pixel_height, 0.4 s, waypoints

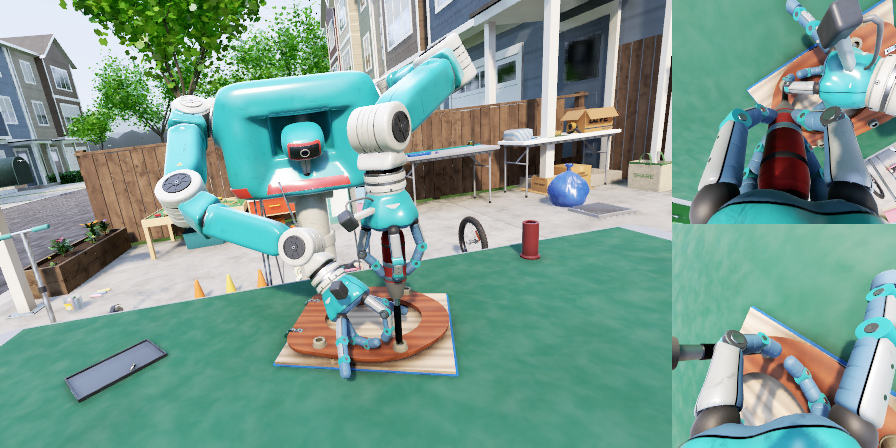R 37 343 511, 56 72 -41, -58 69 42, 9, tips 0 -13 111, 96 0 108, 0 9 110, -96 0 108. L 67 217 515, 3 100 3, -100 3 0, 24, tips 0 19 121, 18 0 122, 0 -18 122, -19 0 122. Base. Camera 382, -3 25 97, 99 12 0

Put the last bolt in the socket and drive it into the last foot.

R381344035500501499525i500500500m500525510r500500500 L394264173500499500486t500475483i464496471m500536470r536496470 B500500500
